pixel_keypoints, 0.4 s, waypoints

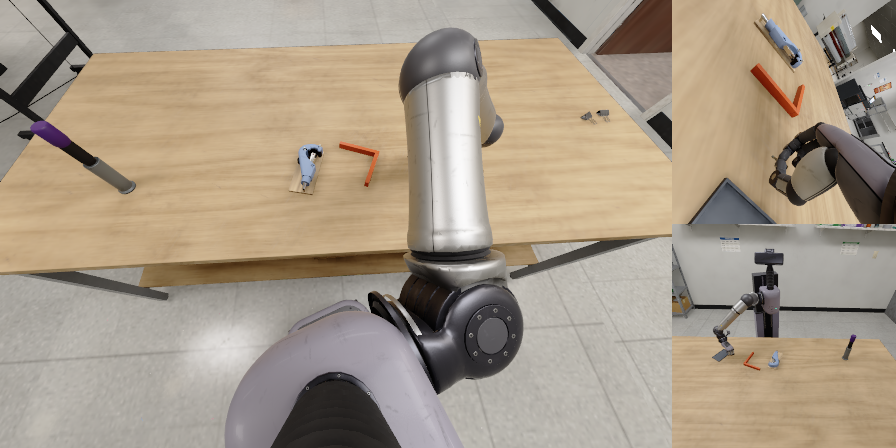R 249 -175 672, 9 37 93, -83 -48 27, 0, tips 15 34 90, 16 45 91, 5 37 58, -8 34 52. Base. Head -24 64. Camera 558, 0 -44 -90

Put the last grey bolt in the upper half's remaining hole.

R574371487567411496561409493t500501500i500498499m500500500r500500500 B500500500 E501500
